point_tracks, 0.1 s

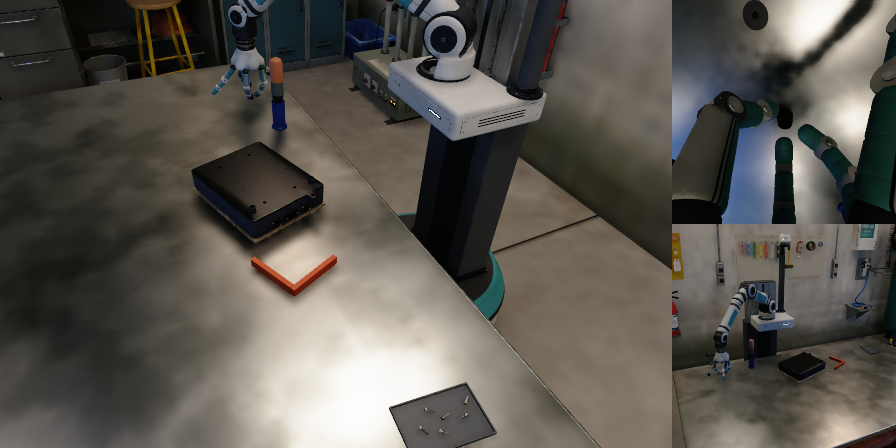R -286 -442 1652, -2 76 65, 58 54 -61, 28, tips 0 -22 147, 112 -36 130, 13 18 146, -13 18 147, -112 -36 130. Base. Camera 773, 2 -76 -65
0: (246.0, 55.4, 1.574)
1: (246.0, 87.9, 1.667)
2: (252.8, 93.4, 1.638)
3: (0.000, -0.022, 0.147)
4: (0.112, -0.036, 0.130)
5: (0.013, 0.018, 0.146)
6: (-0.013, 0.018, 0.147)
7: (-0.112, -0.036, 0.130)
base: (0.000, 0.000, 0.000)

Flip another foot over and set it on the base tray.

0: (246.2, 58.0, 1.579)
1: (246.2, 90.2, 1.672)
2: (253.0, 95.8, 1.643)
4: (0.114, -0.037, 0.128)
5: (0.012, 0.017, 0.146)
6: (-0.013, 0.017, 0.147)
7: (-0.114, -0.037, 0.128)
